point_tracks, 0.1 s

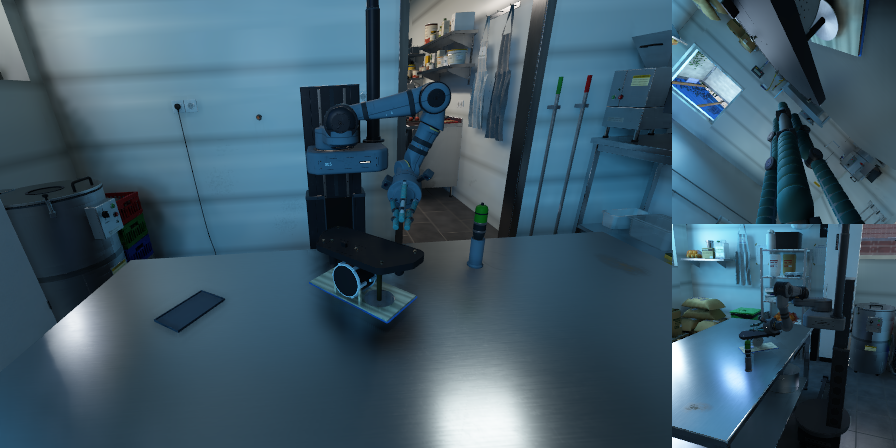R 172 -3 843, -21 59 -78, 10 81 58, 18. Base. Camera 512, -5 -93 -37
0: (403.0, 197.7, 0.936)
1: (400.9, 215.9, 0.832)
2: (400.6, 227.6, 0.854)
base: (0.000, 0.000, 0.000)

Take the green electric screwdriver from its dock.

0: (403.0, 197.4, 0.936)
1: (401.0, 209.1, 0.820)
2: (400.6, 233.2, 0.865)
